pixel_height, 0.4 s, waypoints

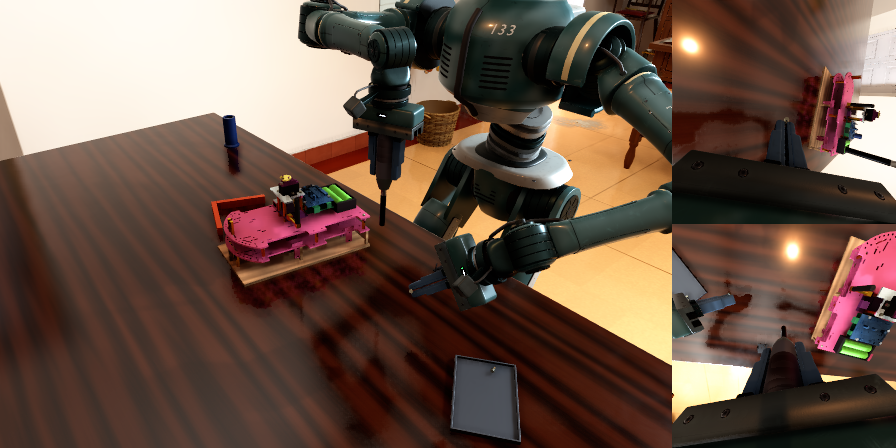R 87 394 849, 0 100 -1, -85 0 53, 31. L 141 553 713, -67 64 37, -34 -71 61, 2. Base. Camera 634, 0 51 86, 100 0 0

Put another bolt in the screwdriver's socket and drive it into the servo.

R385168241500500500469 L409267086464541542498
